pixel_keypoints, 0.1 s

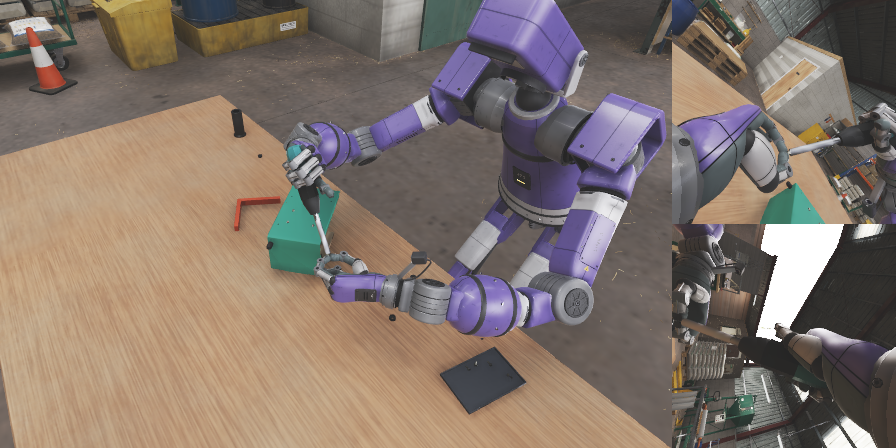R -91 -66 822, -49 62 -61, 71 -12 -70, 0, tips 65 96 78, 21 36 85, 5 31 77, -12 23 57. L -19 66 891, -52 -51 69, 85 -34 40, 0, tips 18 -39 106, 20 -52 108, 6 -45 63, -10 -43 56. Base. Camera 845, 0 -76 -65

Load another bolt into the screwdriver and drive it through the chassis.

R484394498447447498454445498t499499501i500500491m500502492r500505494 L522600499494543499485549499t501495497i500505497m500500500r500500500 B500500500
